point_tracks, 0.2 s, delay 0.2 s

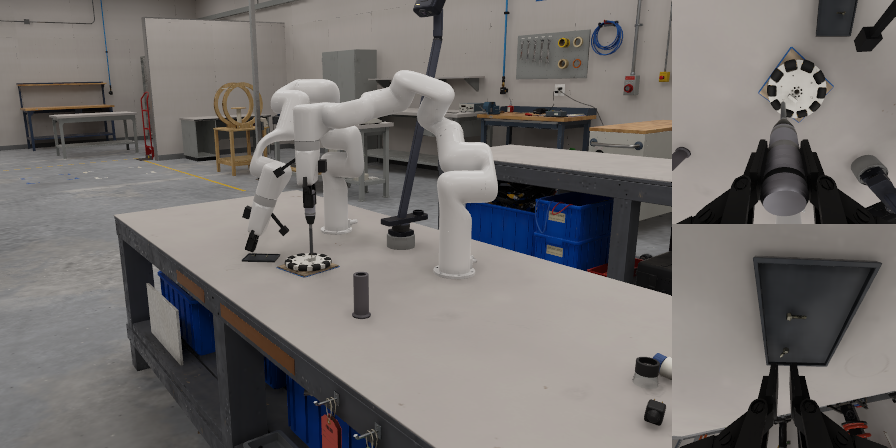R -287 67 2016, -31 91 27, -12 24 -96, 12. L -81 -79 1811, 3 97 24, 16 -25 96, 34. Camera 1344, -2 -97 -24
0: (260.7, 210.3, 1.984)
1: (252.0, 241.2, 2.031)
2: (249.6, 243.8, 2.000)
10: (306.9, 158.4, 1.781)
11: (310.4, 195.6, 1.836)
12: (306.9, 199.2, 1.785)

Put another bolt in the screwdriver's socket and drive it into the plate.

0: (260.8, 210.4, 1.983)
1: (252.2, 241.4, 2.030)
2: (249.8, 244.0, 1.999)
10: (306.9, 158.1, 1.781)
11: (309.3, 196.4, 1.820)
12: (308.0, 197.8, 1.801)
